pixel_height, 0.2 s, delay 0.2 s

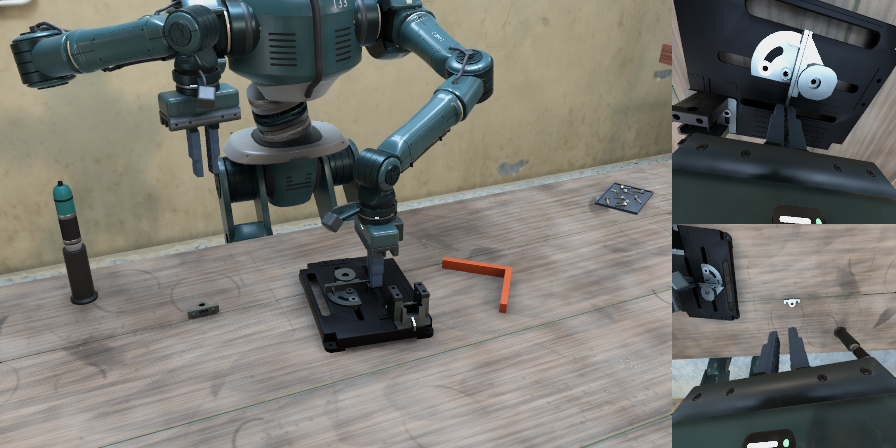R -204 377 937, 0 100 0, -85 0 -53, 14. L 68 608 978, 1 100 0, -24 0 97, 3. Base. Camera 655, 0 45 89, 100 0 0

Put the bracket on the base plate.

R205166278 L374277048500500500515
